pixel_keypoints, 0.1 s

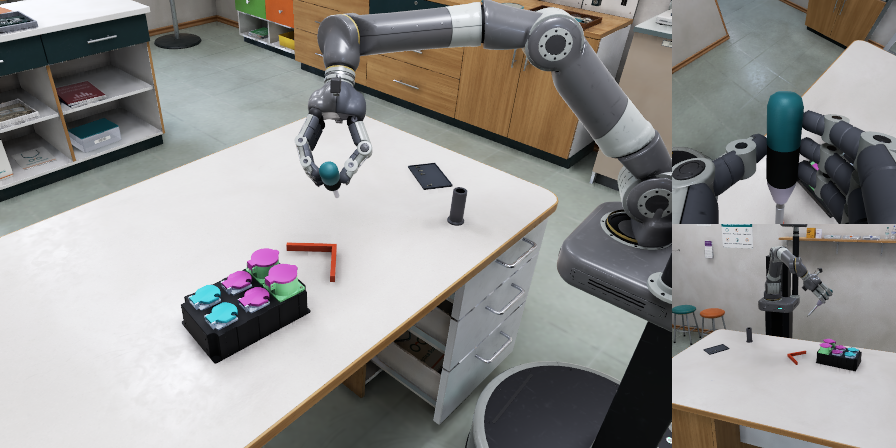R -10 -99 1085, -9 98 -16, -99 -8 10, 30, tips 0 -28 175, 30 25 178, 0 25 178, -30 25 178. Base. Camera 915, 1 -82 -57

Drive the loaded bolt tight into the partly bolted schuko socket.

R495334499492420486474417488t500524491i500487496m500486496r500485495
